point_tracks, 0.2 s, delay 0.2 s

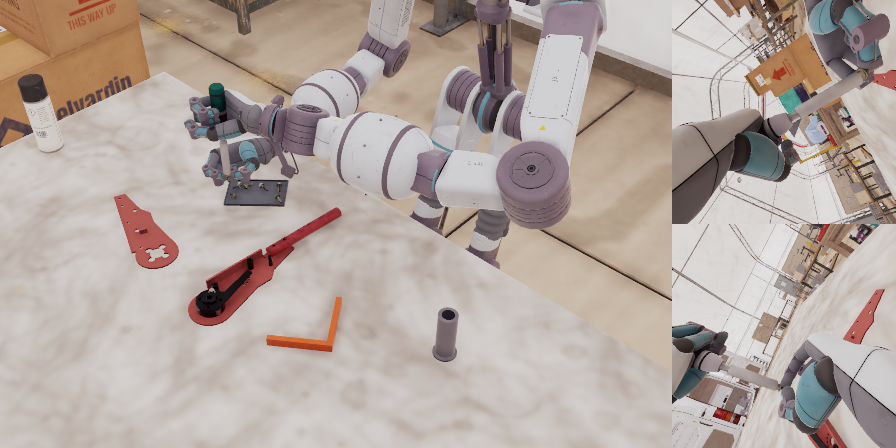R -228 -93 1659, 2 58 -81, -99 13 7, 0, tips 21 50 134, 28 67 136, 9 55 79. L -302 -199 1522, -96 20 -20, 28 70 -66, 0, tips 47 -77 128, 30 -51 80, 7 -50 80. Base. Camera 1970, -3 -75 -66
0: (232.2, 150.3, 1.757)
1: (232.0, 178.3, 1.659)
2: (222.8, 179.6, 1.660)
3: (0.021, 0.050, 0.134)
4: (0.028, 0.067, 0.136)
5: (0.009, 0.055, 0.079)
10: (240.6, 110.1, 1.546)
11: (180.8, 123.7, 1.516)
12: (179.2, 117.4, 1.529)
13: (0.047, -0.077, 0.128)
14: (0.030, -0.051, 0.080)
15: (0.007, -0.050, 0.080)
base: (0.000, 0.000, 0.000)

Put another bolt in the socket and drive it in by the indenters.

0: (232.2, 150.2, 1.757)
1: (232.1, 178.2, 1.658)
2: (222.8, 179.5, 1.660)
3: (0.025, 0.067, 0.125)
4: (0.032, 0.047, 0.120)
10: (241.0, 110.9, 1.548)
11: (181.2, 124.4, 1.517)
12: (179.6, 118.2, 1.531)
13: (0.046, -0.080, 0.126)
14: (0.031, -0.059, 0.074)
15: (0.008, -0.051, 0.079)
